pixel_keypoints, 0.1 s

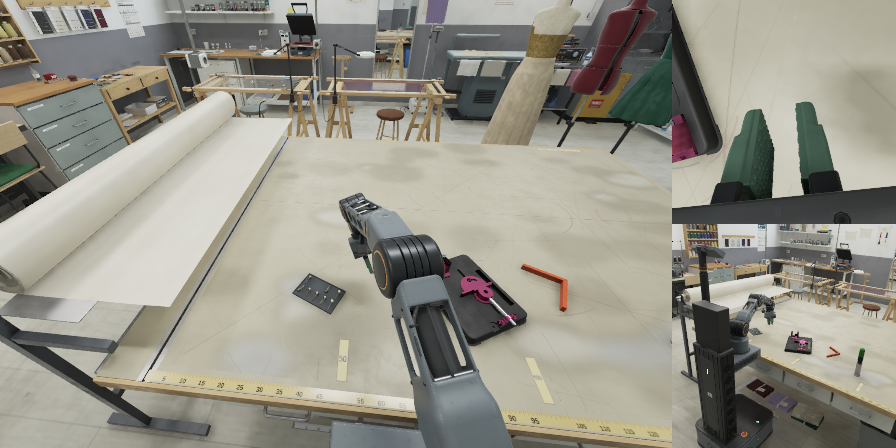R 116 126 800, 35 92 20, -94 34 6, 19. Base. Camera 1502, 0 -77 -64

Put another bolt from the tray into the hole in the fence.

R522510506536566498523570501 B500500500
